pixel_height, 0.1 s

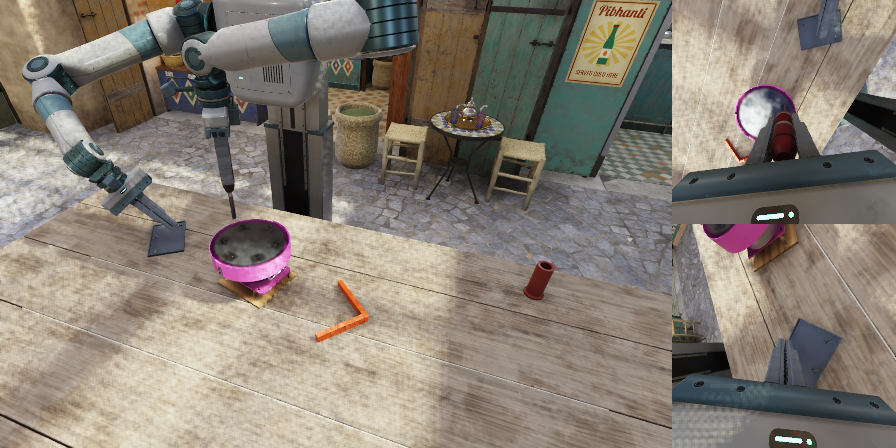R -460 634 859, 57 81 10, -69 54 -49, 2. L -242 420 759, 0 100 1, -22 -1 97, 30. Base. Camera 698, 1 59 81, 100 -2 0

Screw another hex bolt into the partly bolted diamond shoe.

R167217062531512532504 L230178268500495499490 B500500500
